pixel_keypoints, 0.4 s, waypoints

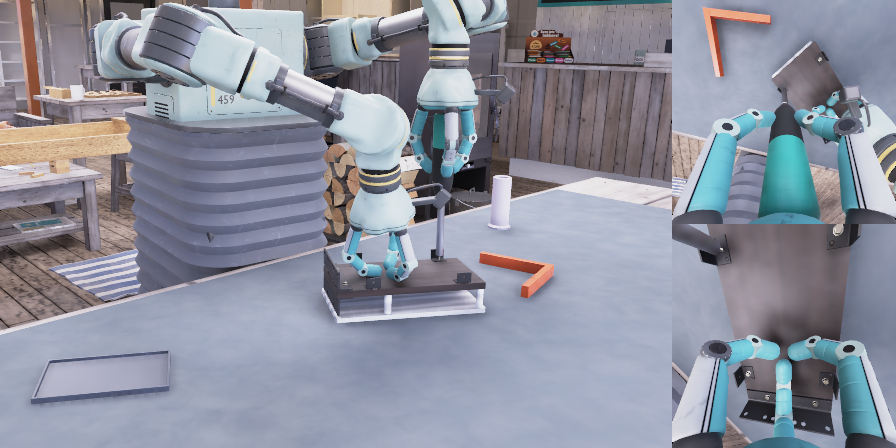R 76 76 1018, 9 88 47, -39 46 -80, 12, tips 0 -14 133, 11 7 132, -12 7 132. L 169 -92 1044, 0 96 26, 2 26 -96, 26, tips 0 22 146, 16 -10 146, -19 -11 146. Base. Camera 389, 1 -96 -26

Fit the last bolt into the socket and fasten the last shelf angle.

R543476502551570505543589500t500501500i503502503m497505505 L609298501607417508604412495t500478489i474515482m527516483 B500500500
